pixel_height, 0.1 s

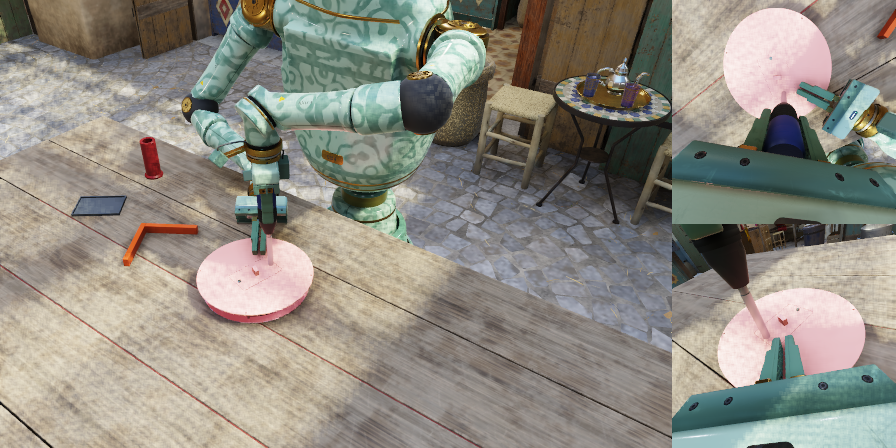R -153 786 970, 1 37 -93, -100 0 -1, 6. L -125 661 933, -1 100 -1, -15 0 99, 37. Base. Camera 836, 1 60 80, 100 -1 0

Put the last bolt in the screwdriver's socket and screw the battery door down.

R258248050500500500502 L267211171500500500463
